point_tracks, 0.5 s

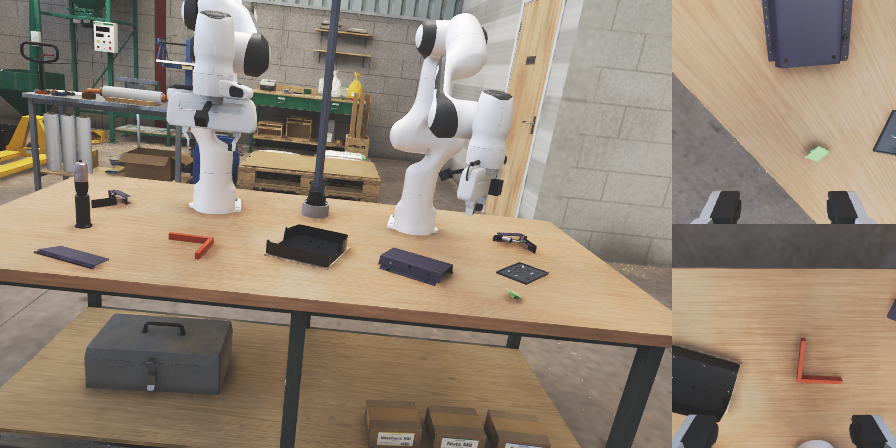R -290 -188 1156, -11 95 30, -99 -10 -2, 80. L 351 -40 1253, -11 95 30, 58 -18 79, 52. Camera 527, 10 -95 -30
0: (212.3, 89.5, 1.121)
1: (232.0, 144.7, 1.157)
2: (189.1, 140.1, 1.155)
10: (483.4, 160.2, 1.217)
11: (478.9, 204.8, 1.281)
12: (468.7, 209.3, 1.224)

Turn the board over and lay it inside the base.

0: (212.2, 89.5, 1.121)
1: (231.9, 144.7, 1.157)
2: (189.1, 140.1, 1.155)
10: (515.5, 190.5, 1.229)
11: (503.8, 231.9, 1.299)
12: (507.9, 240.4, 1.231)
